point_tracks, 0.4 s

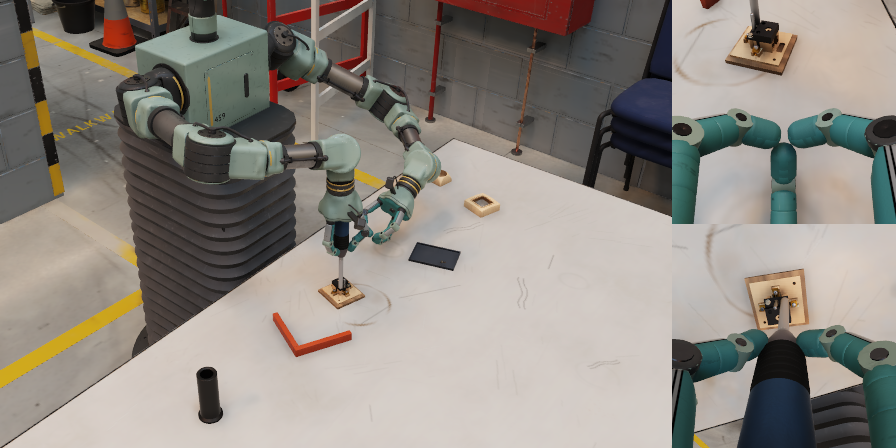R 10 49 1810, 1 82 57, -100 -3 6, 24, tips 0 -21 145, 17 9 144, -17 9 145. L 89 36 1994, -55 77 -32, -82 -57 3, 7, tips 0 12 133, 10 -6 133, -10 -6 132. Base. Camera 1204, 2 -83 -56
0: (339.6, 199.9, 1.741)
1: (349.6, 245.5, 1.809)
2: (329.9, 244.8, 1.812)
3: (0.000, -0.021, 0.145)
4: (0.017, 0.009, 0.144)
5: (-0.017, 0.009, 0.145)
10: (397.5, 200.5, 2.033)
11: (367.0, 234.7, 1.995)
12: (376.1, 241.1, 1.994)
13: (0.000, 0.012, 0.133)
14: (0.010, -0.006, 0.133)
15: (-0.010, -0.006, 0.132)
base: (0.000, 0.000, 0.000)

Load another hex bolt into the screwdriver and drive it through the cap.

0: (339.4, 201.5, 1.744)
1: (345.9, 246.8, 1.812)
2: (333.0, 246.4, 1.813)
3: (-0.001, -0.001, 0.135)
4: (-0.003, -0.004, 0.131)
5: (0.005, -0.007, 0.129)
10: (397.6, 200.5, 2.033)
11: (367.1, 234.8, 1.995)
12: (376.2, 241.2, 1.994)
14: (0.010, -0.005, 0.132)
